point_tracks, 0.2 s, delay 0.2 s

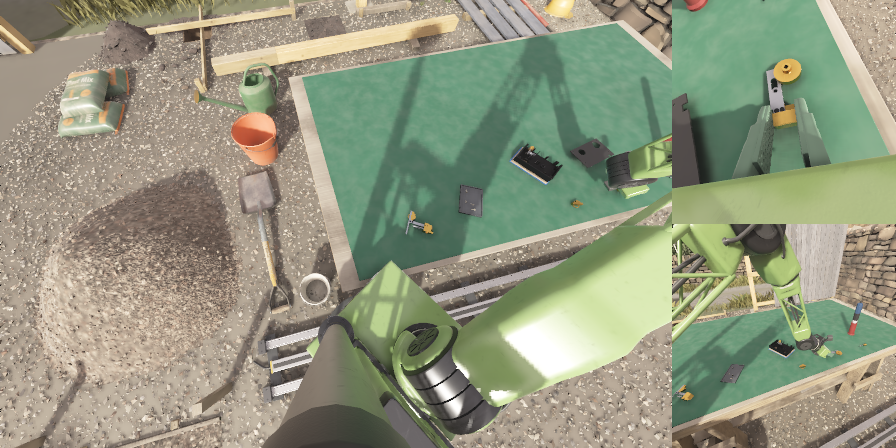R 1033 -134 807, 75 9 66, 19 92 -35, 25. Base. Camera 713, 0 -36 -93
0: (625.1, 178.3, 0.728)
1: (617.8, 180.4, 0.815)
2: (625.8, 191.2, 0.799)
base: (0.000, 0.000, 0.000)

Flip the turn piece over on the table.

0: (627.1, 177.3, 0.723)
1: (622.2, 182.6, 0.804)
2: (625.5, 187.5, 0.798)
